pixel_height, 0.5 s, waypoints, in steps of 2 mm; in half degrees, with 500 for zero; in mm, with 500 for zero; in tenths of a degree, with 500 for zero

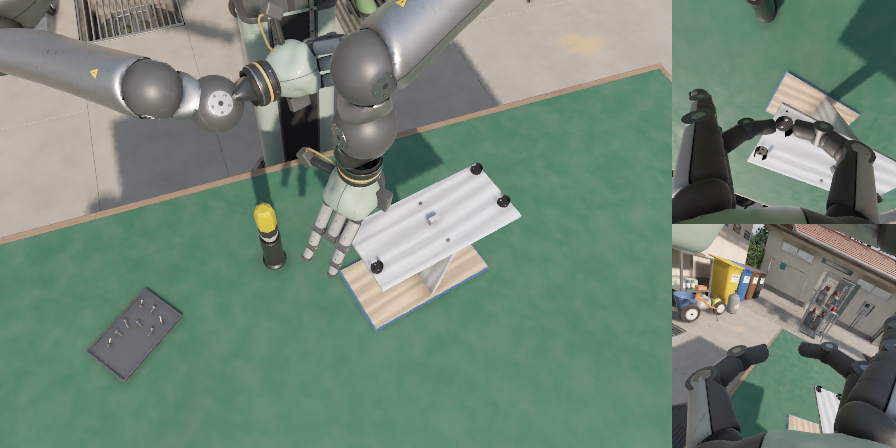R 38 483 587, 82 0 57, 50 -47 -73, 30, tips 0 -25 129, 23 102 129, 0 23 131, -23 102 129. L 38 659 368, -2 100 -1, 59 2 81, 16, tips 0 18 129, 23 -86 142, 0 -15 129, -23 -82 143. Base. Camera 1634, 2 87 49, 100 -2 0

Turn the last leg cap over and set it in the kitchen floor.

R354040574500500500501t500500500i500500501m500501500r500500500 L351226484500502498485t500497499i500495496m500505498r500500499 B500500500
